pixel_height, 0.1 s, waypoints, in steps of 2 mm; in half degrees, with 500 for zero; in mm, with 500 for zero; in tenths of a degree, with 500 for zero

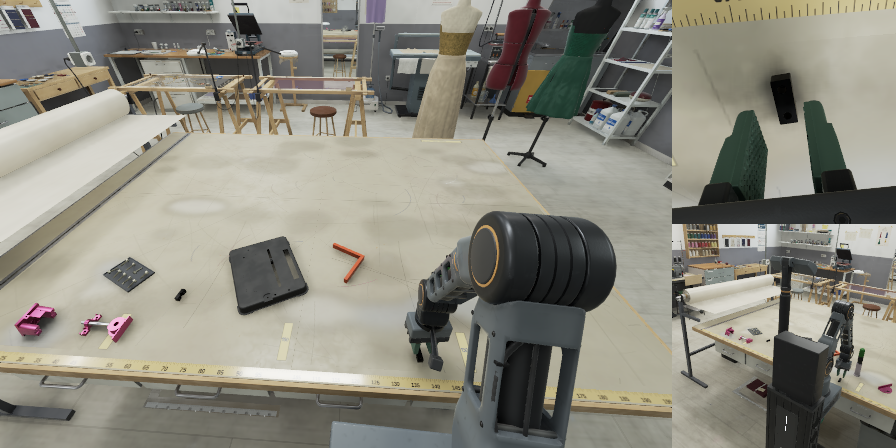R 224 691 333, 0 99 -10, -100 0 -4, 29. Base. Camera 1502, 0 64 77, 100 0 0

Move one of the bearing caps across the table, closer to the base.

R419350392500500500500 B500500500
